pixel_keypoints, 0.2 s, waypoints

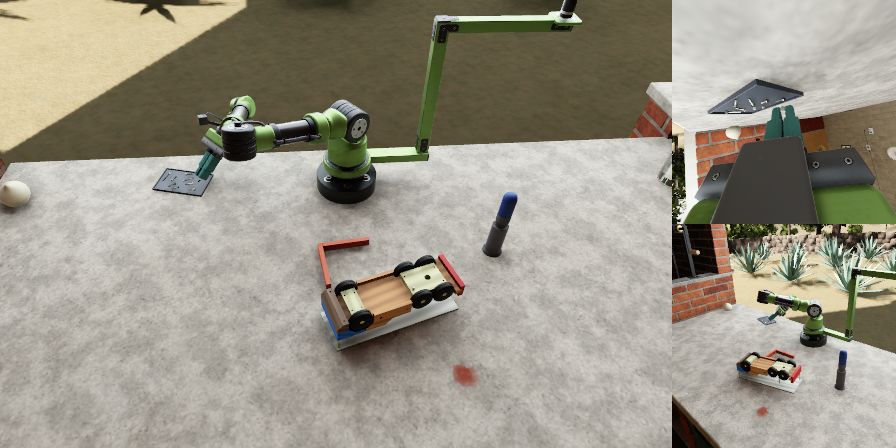R -379 -142 1370, -54 84 6, 71 49 -50, 6. Camera 1685, 1 -70 -71

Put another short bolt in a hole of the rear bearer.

R385376477367435469371438473
